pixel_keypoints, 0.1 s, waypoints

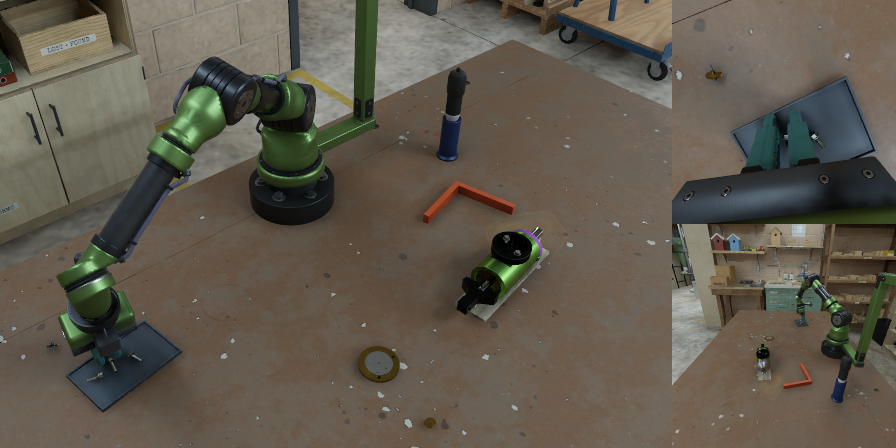R -358 198 1070, -15 57 81, 84 -35 41, 15. Camera 871, 0 -76 -65

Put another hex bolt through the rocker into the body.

R261635501265693504278684498
